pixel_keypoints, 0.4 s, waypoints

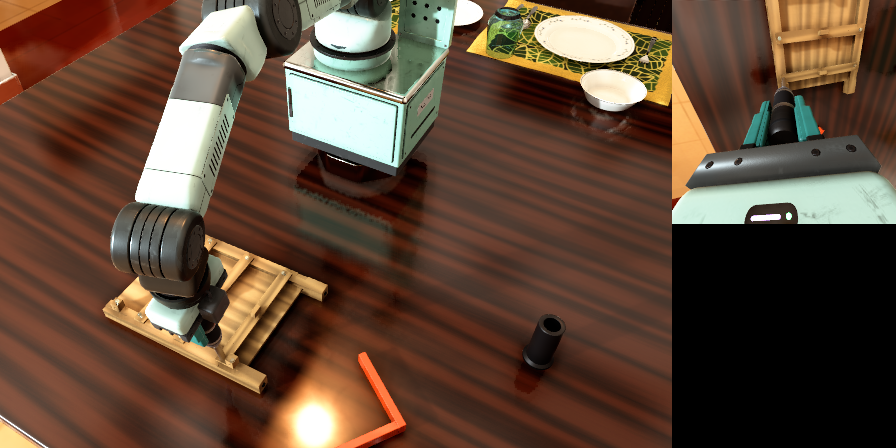R -175 132 777, 1 51 86, 40 -79 47, 31. Camera 813, 0 -70 -71

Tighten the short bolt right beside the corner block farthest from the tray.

R355540540368630528375612512
